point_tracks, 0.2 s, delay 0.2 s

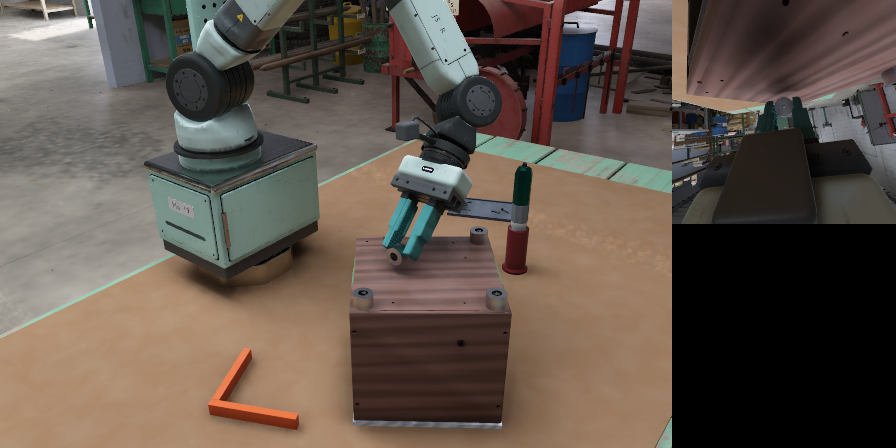R 92 30 857, -43 89 -14, 75 27 -61, 25. Camera 634, -4 -89 -45
0: (437.4, 168.4, 0.874)
1: (388.5, 240.1, 0.870)
2: (415.0, 249.5, 0.843)

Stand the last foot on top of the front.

0: (438.7, 174.0, 0.879)
1: (397.7, 248.1, 0.866)
2: (409.7, 252.3, 0.854)
